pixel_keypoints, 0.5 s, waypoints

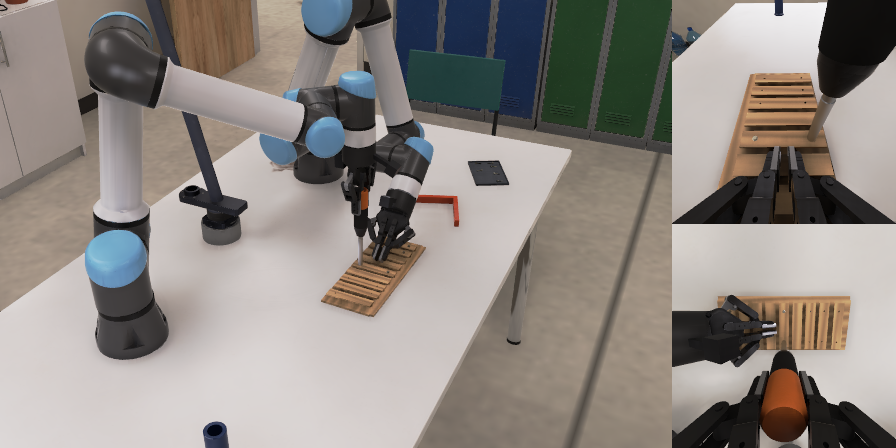R 55 -52 1668, 4 86 51, -47 47 -75, 33. L 109 66 1763, -35 90 -25, -88 -23 41, 8. Camera 1013, -2 -85 -52

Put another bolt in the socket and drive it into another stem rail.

R522394500526460496520470504 L560475501538540503550545501
